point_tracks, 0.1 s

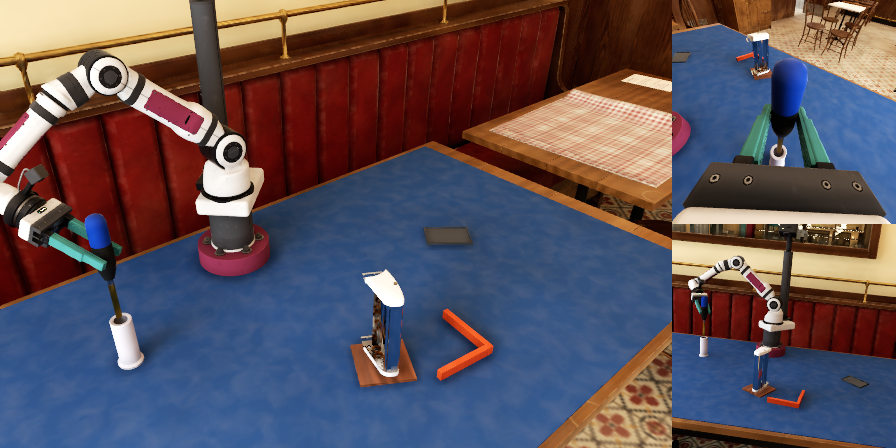R -390 54 981, 87 49 1, -27 50 -82, 34. Camera 804, 0 -85 -52
0: (43.5, 220.1, 0.979)
1: (114.9, 246.3, 1.003)
2: (95.9, 263.7, 0.959)

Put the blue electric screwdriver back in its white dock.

0: (46.8, 230.3, 0.990)
1: (111.7, 261.4, 1.000)
2: (104.7, 268.0, 0.983)
